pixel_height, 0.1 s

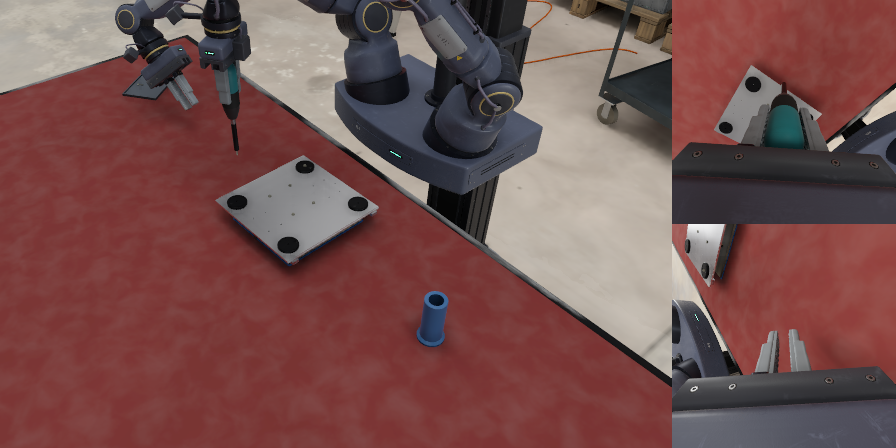R -343 791 1308, 54 71 -45, -79 61 4, 12. L -199 621 1066, 0 100 0, 30 0 95, 35. Base. Camera 872, 0 67 74, 100 0 0

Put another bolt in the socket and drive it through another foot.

R181096079514512500500 L228095249500500500466 B500500500
